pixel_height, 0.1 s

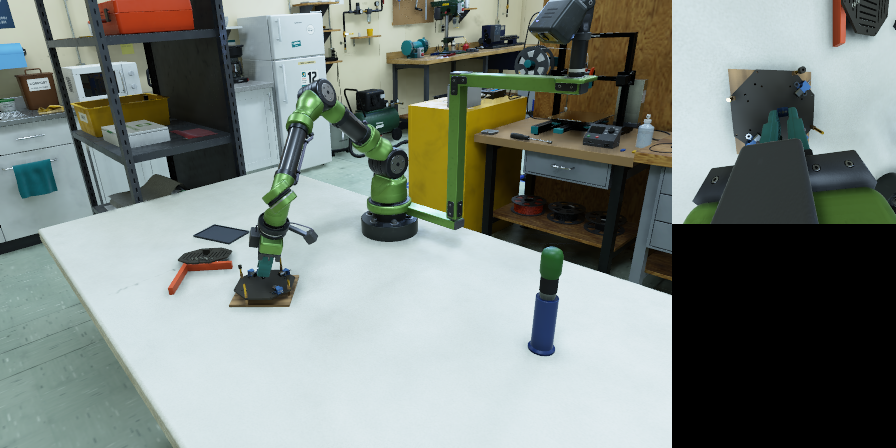R -205 527 1020, -30 91 29, -8 -33 94, 14. Camera 590, -2 38 92, 100 6 0

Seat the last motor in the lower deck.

R263267065495531503486
